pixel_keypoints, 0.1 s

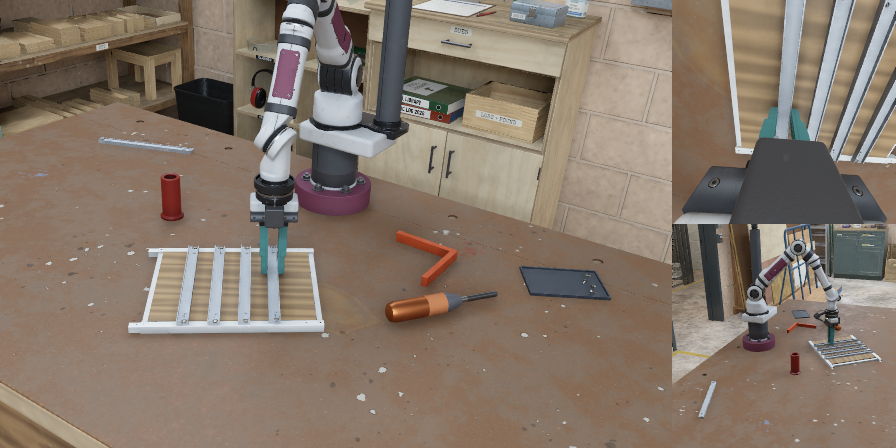R -114 77 1281, -6 89 46, -99 -1 -12, 18. Camera 690, 6 -89 -46

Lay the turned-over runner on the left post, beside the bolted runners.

R438473501442562500431562501
